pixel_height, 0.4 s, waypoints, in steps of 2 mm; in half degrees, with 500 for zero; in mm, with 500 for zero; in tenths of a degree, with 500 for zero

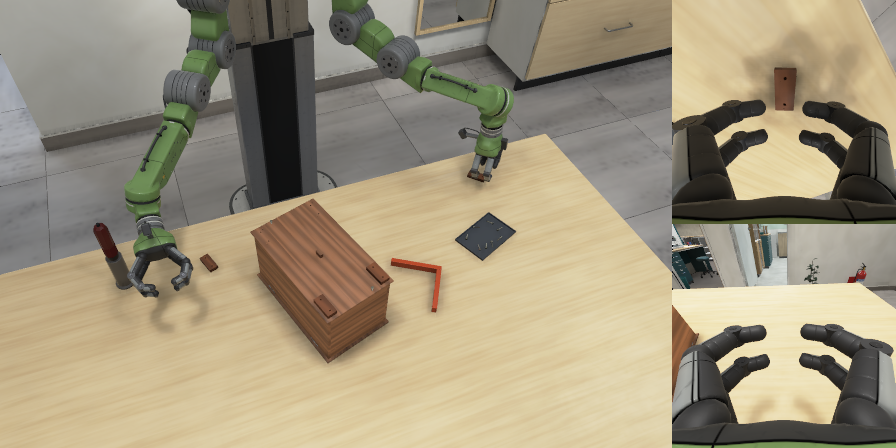R -370 1060 705, 33 26 -91, -94 1 -34, 33, tips 18 -25 131, 18 24 130, -18 25 131, -18 -24 130. L 450 1195 1221, 9 99 -5, 47 0 88, 36, tips 18 26 130, 18 -26 130, -18 -26 130, -18 25 130. Base. Camera 1988, 0 76 65, 100 0 0

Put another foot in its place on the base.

R165291464500500500501t500500500i500500501m500500500r500500500 L482179380500499500499t500500500i500500500m500500500r500500500 B500500500
